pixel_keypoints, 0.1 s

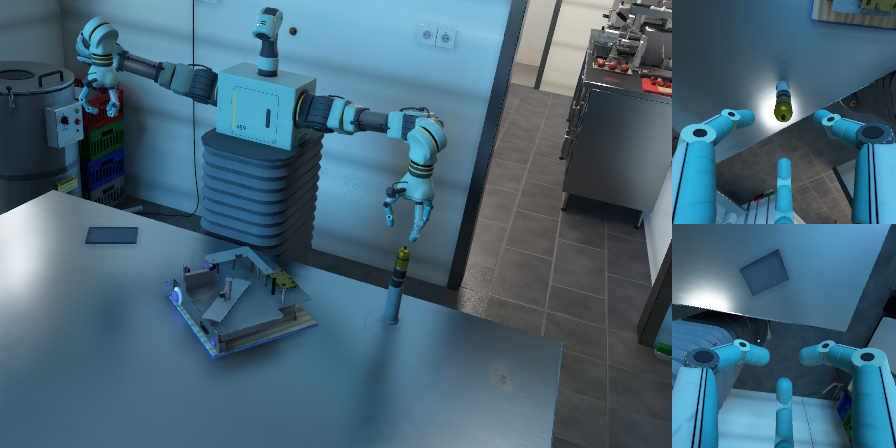R -694 -332 1958, -11 88 46, -75 -38 54, 36, tips 0 -26 133, 23 13 133, -22 13 133. L 183 8 1645, -13 87 47, -92 -28 26, 75, tips 0 46 146, 39 -23 147, -39 -22 147. Base. Camera 1025, 11 -88 -46

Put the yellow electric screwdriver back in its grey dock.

done
